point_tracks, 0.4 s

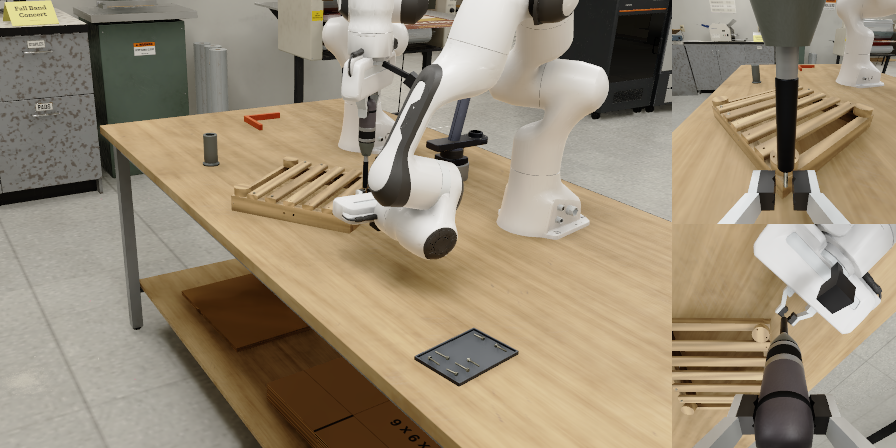R 65 -234 1502, -1 93 38, -40 34 -85, 35. L 65 -64 1561, -44 -36 83, 90 -15 41, 12. Camera 658, 3 -92 -38
0: (368.8, 47.8, 1.456)
1: (371.7, 105.0, 1.525)
2: (361.9, 110.6, 1.479)
10: (394.4, 212.3, 1.462)
11: (372.3, 191.8, 1.567)
12: (359.1, 193.8, 1.554)

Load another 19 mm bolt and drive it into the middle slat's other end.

0: (353.4, 45.2, 1.477)
1: (354.2, 103.5, 1.530)
2: (349.5, 105.3, 1.514)
10: (407.1, 216.8, 1.410)
11: (383.7, 202.2, 1.521)
12: (369.1, 204.9, 1.507)
